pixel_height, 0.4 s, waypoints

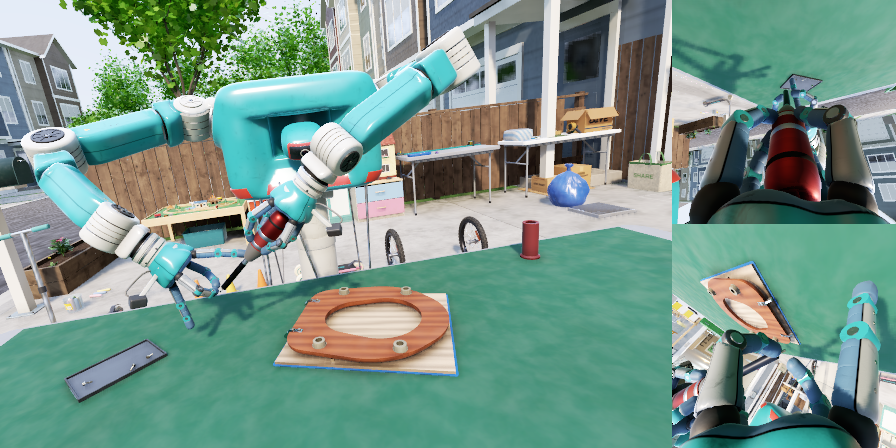R -257 264 619, 69 71 15, -22 0 98, 13, tips 0 -13 111, 87 0 117, 0 14 111, -85 0 117. L -155 178 618, -72 70 4, 33 39 -86, 28, tips 0 23 122, 17 0 122, 0 -17 122, -24 0 122. Base. Camera 382, -3 25 97, 99 12 0

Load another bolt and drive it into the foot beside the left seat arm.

R206285129500500500503t500499500i508500494m500502501r489500492 L273232222478525490485t499471482i468507477m495533476r541505467 B500500500
